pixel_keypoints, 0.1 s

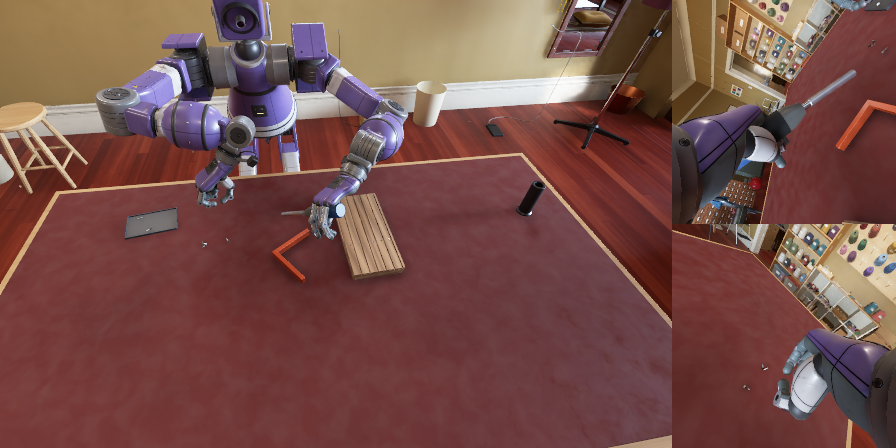R -327 -54 958, -2 68 73, -88 34 -33, 2, tips 18 34 106, 18 59 108, 6 43 74, -10 40 66. L -16 19 832, 2 96 28, 82 -18 55, 0, tips 18 -67 114, 21 -74 125, 5 -42 121, -13 -61 121. Base. Camera 789, 2 -68 -73

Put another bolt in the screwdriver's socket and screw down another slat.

R372420501389468503378473500t500500500i500499500m500500500r500499500 L491437499496509500489511500t501474479i500510499m500507496
